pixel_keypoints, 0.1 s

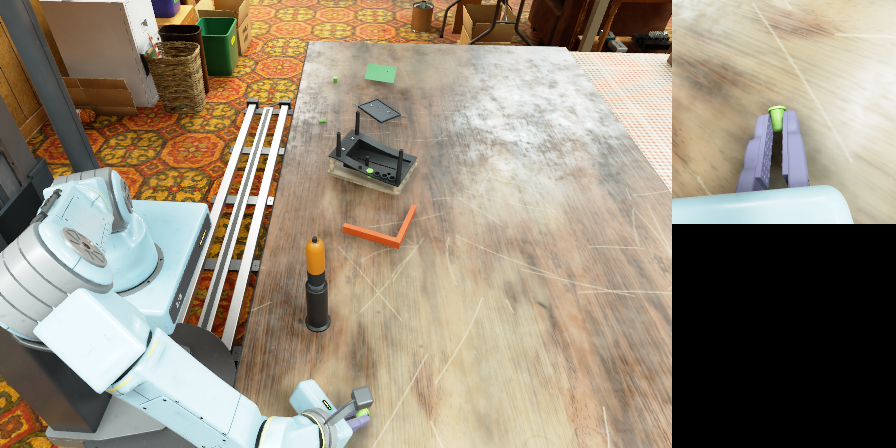R 36 304 739, 65 9 76, 60 55 -58, 11. Base. Camera 1508, 0 -72 -69

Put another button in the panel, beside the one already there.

R469817500517779498527798502
